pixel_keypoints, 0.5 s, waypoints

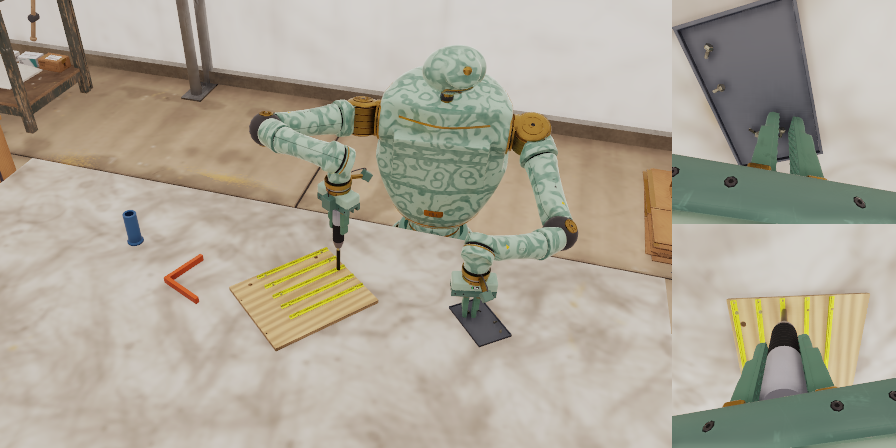R 7 6 1739, 1 79 62, 69 44 -57, 30. L 344 227 1702, 0 80 60, -100 -4 6, 12. Base. Camera 1240, 0 -79 -61

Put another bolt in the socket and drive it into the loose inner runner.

R501448502496499500507509503 L638560498627612498636613498 B500500500
